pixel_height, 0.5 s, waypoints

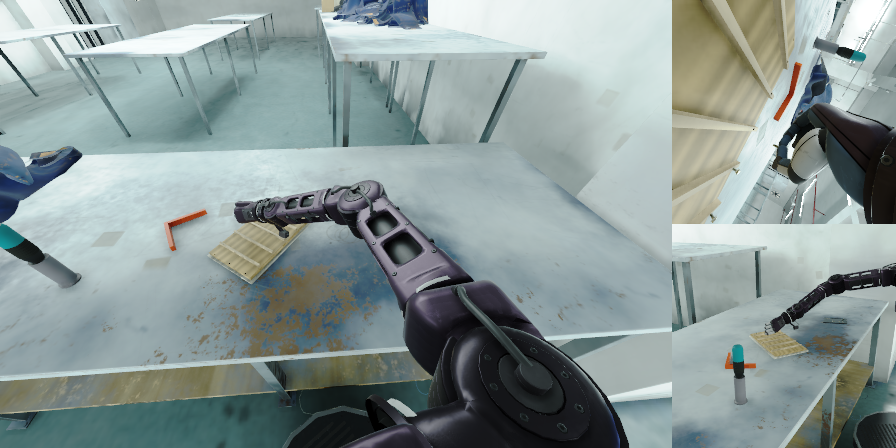R -280 492 559, -26 45 85, -94 6 -32, 0, tips 14 32 90, 16 43 91, 5 36 60, -8 34 54, -18 34 48. Base. Head -34 44. Camera 562, 0 70 71, 100 0 0

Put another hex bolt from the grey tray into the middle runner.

R246211067500502500500t500501500i500499500m500500500r500500500l500500500 B500500500
